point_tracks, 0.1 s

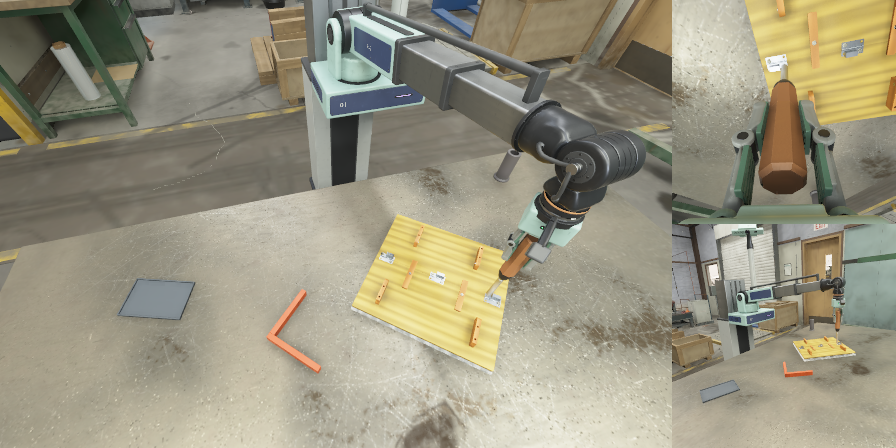R 349 62 577, 1 64 77, -82 -44 38, 27. Base. Camera 670, -1 -64 -77
0: (552.8, 213.8, 0.484)
1: (531.8, 261.6, 0.568)
2: (505.9, 249.7, 0.586)
base: (0.000, 0.000, 0.000)

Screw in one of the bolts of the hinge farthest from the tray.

0: (550.8, 216.5, 0.489)
1: (525.4, 261.7, 0.575)
2: (509.3, 254.3, 0.587)
